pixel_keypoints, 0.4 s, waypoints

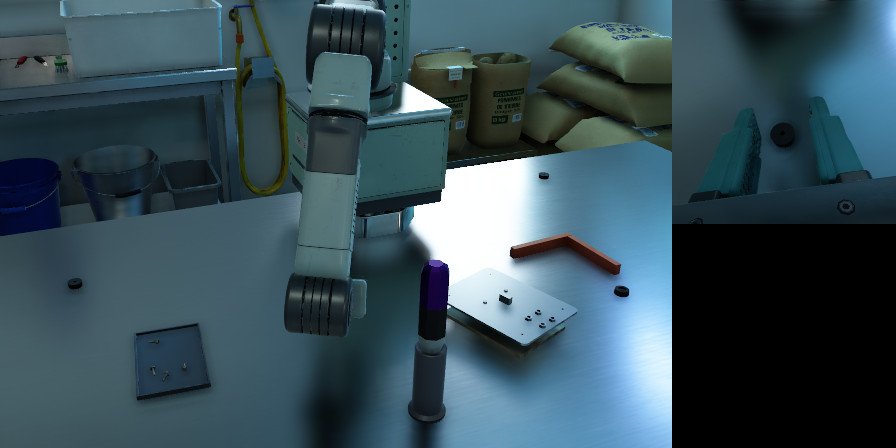R 2 101 1020, 9 3 99, 99 4 -10, 38. Camera 1364, -1 -90 -44

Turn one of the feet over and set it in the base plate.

R488644539478623534514627535
